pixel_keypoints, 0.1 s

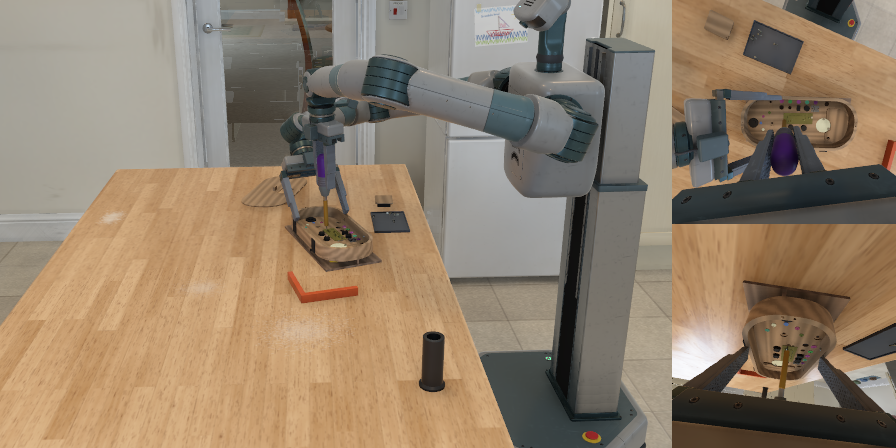R -39 -32 2111, 27 89 -36, 93 -14 34, 128. L -26 -108 2058, 5 92 39, 53 30 -79, 34. Base. Camera 1562, -1 -93 -36

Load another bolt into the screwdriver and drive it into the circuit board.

R472423500457488500511476501 L487369499493439501484432497 B500500500
